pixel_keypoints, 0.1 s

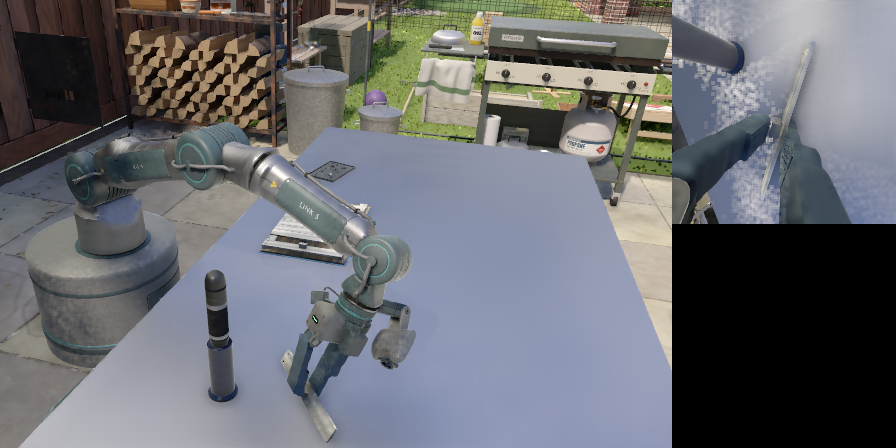R -42 268 903, -46 86 21, 78 27 56, 19. Base. Camera 668, 4 -89 -45

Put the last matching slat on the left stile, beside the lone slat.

R512653503467740502489745505
